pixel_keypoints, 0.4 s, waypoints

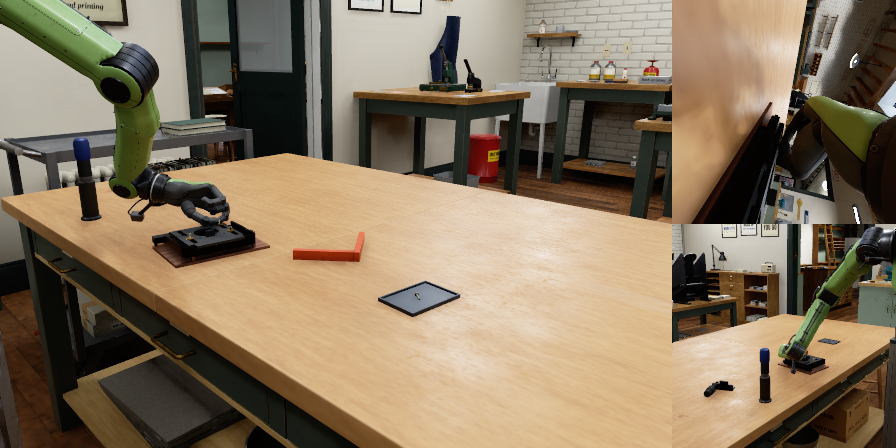R -248 -3 1216, 68 59 -44, 68 -30 66, 0, tips 18 41 106, 19 53 108, 7 44 71, -10 41 63. Base. Camera 389, -1 -96 -29

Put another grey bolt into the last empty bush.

R353450500t500501500i500499499m500500500r500500500 B500500500
